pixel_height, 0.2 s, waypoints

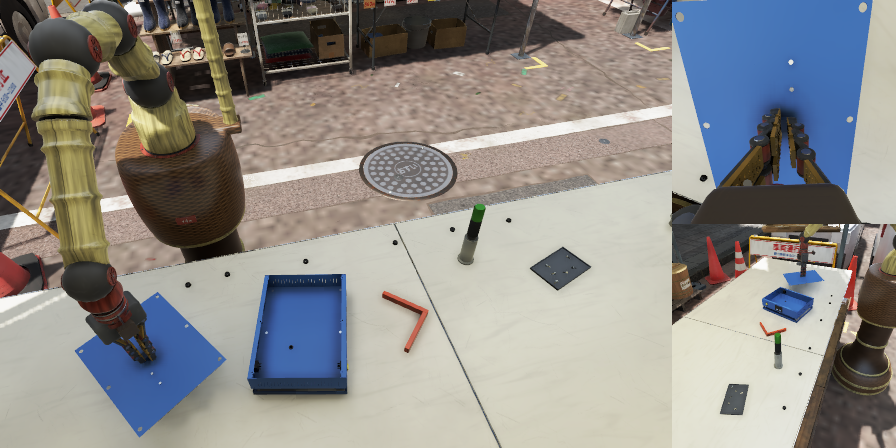R -472 848 460, -3 100 1, -66 -1 -75, 7. Base. Camera 961, -3 70 71, 100 4 0

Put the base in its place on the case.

R176333153499533499493 B500500500
